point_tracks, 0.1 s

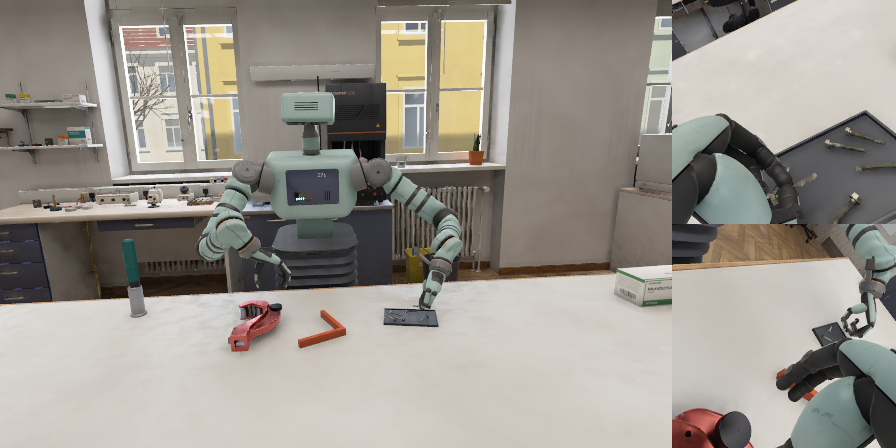R -182 172 1119, 3 97 22, 97 -8 23, 56, tips 13 5 104, 18 73 105, 3 74 105. L 240 239 1127, -39 89 24, 9 -23 97, 0, tips 15 -33 90, 16 -46 91, 6 -36 57. Base. Camera 515, -3 -97 -22
0: (268.0, 242.8, 1.092)
1: (257.2, 285.2, 1.110)
2: (284.2, 282.1, 1.128)
3: (0.013, 0.005, 0.104)
4: (0.018, 0.073, 0.105)
5: (0.003, 0.074, 0.105)
10: (438.3, 270.8, 1.097)
11: (418.8, 305.5, 1.136)
12: (419.6, 308.5, 1.117)
13: (0.015, -0.033, 0.090)
14: (0.016, -0.046, 0.091)
15: (0.006, -0.036, 0.057)
base: (0.000, 0.000, 0.000)

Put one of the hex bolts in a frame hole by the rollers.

0: (267.9, 242.8, 1.092)
1: (257.2, 285.2, 1.110)
2: (284.1, 282.1, 1.128)
3: (0.013, 0.006, 0.104)
10: (438.4, 264.8, 1.094)
11: (418.9, 299.7, 1.133)
12: (419.7, 302.7, 1.113)
13: (0.015, -0.036, 0.088)
14: (0.016, -0.044, 0.090)
15: (0.005, -0.036, 0.057)
